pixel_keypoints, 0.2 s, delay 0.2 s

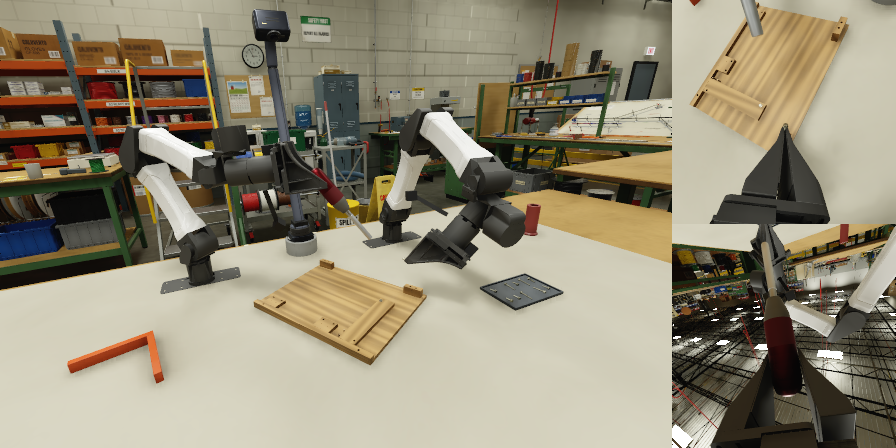R -28 -84 648, 99 -9 -9, 6 -32 95, 35. L 167 79 697, -59 77 24, 33 -3 94, 1. Camera 1161, -5 -94 -33

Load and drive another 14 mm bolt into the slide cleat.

R430453521482443532484439517 L592480504549529493550532502
